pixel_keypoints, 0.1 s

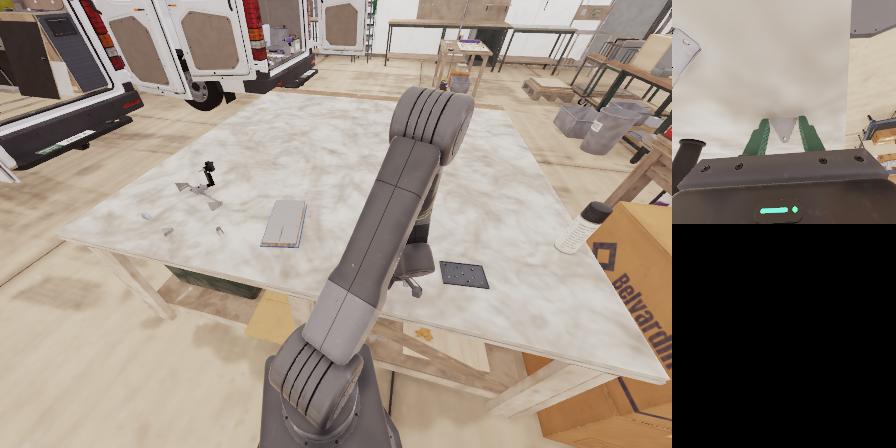R 113 186 846, -45 40 80, -57 56 -60, 41. Base. Camera 735, 0 -73 -68

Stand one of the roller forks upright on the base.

R557572503536575499529591506 B500500500
